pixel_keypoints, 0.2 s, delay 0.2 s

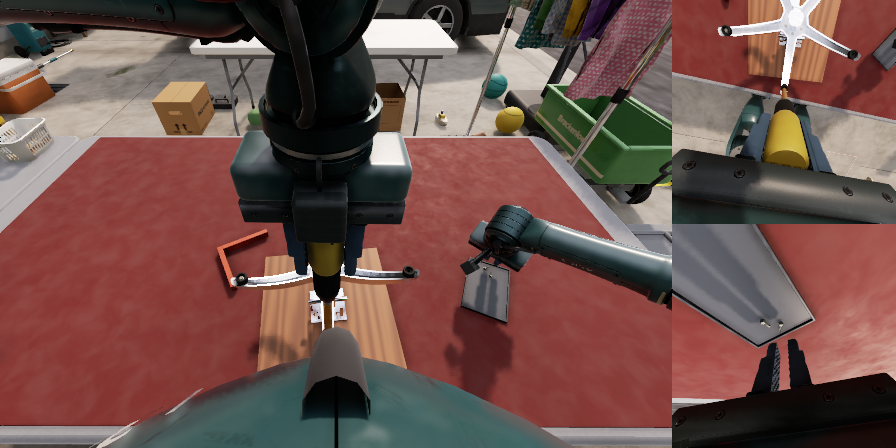R 374 81 693, 33 36 87, -70 -52 49, 12. L -9 34 274, -1 69 73, 100 1 -1, 34. Base. Head 0 47. Camera 605, 0 -68 -73

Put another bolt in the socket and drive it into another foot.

R663526500 L484389513499552510478551509 B500500500 E500500
